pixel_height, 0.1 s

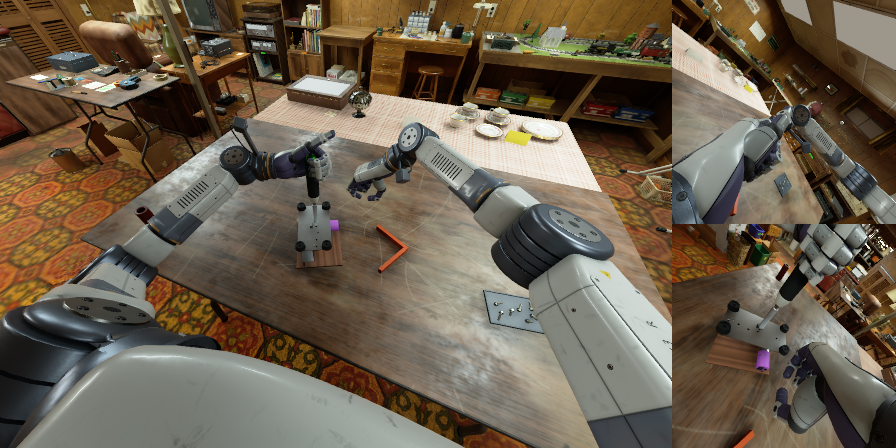R 85 478 505, 0 100 0, -96 0 29, 7, tips 18 31 106, 18 63 108, 6 44 74, -10 40 66, -21 39 60. L -7 314 425, 80 2 -60, -60 2 -80, 0, tips 65 -95 79, 22 -35 65, 5 -34 67, -11 -33 67, -28 -42 73. Base. Head 22 49. Camera 650, 0 76 65, 100 0 0

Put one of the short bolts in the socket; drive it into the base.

R364199172500500500501t500500501i500501500m500500500r500500500l500500500 L332170333500500501500t499499500i500497495m500496493r500497495l500500498 E499500
